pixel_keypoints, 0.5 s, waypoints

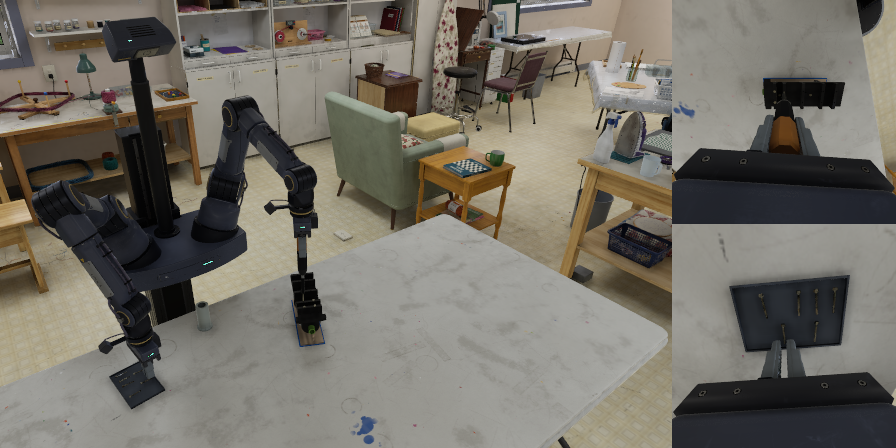R -520 411 1385, -1 87 50, -68 -37 63, 7. L -97 74 1436, -1 87 50, -10 -50 86, 28. Base. Camera 1081, 1 -87 -50

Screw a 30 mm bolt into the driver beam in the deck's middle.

R305677504317730502310719506 L465484501465535493466541510
